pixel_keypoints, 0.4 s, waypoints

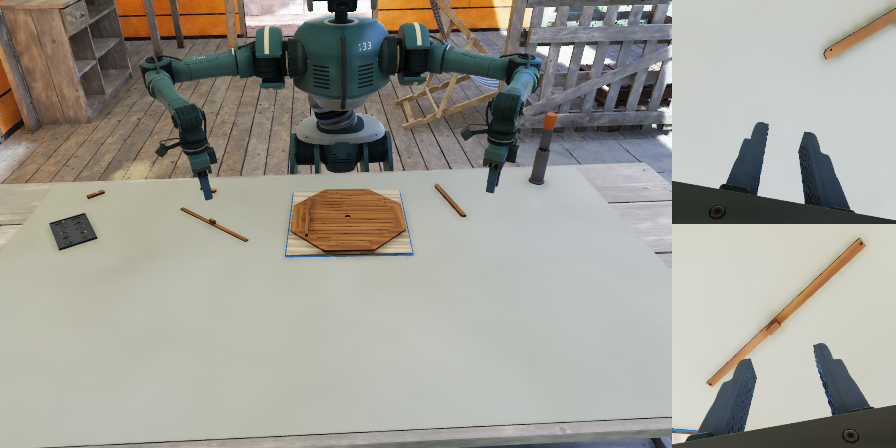R -350 -92 1392, 8 81 58, -36 -51 78, 50. L 399 -100 1316, 1 83 56, 47 -50 73, 28. Base. Camera 793, -1 -83 -55

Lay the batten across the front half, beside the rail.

R357398513365466508373447510 L662376500 B500500500
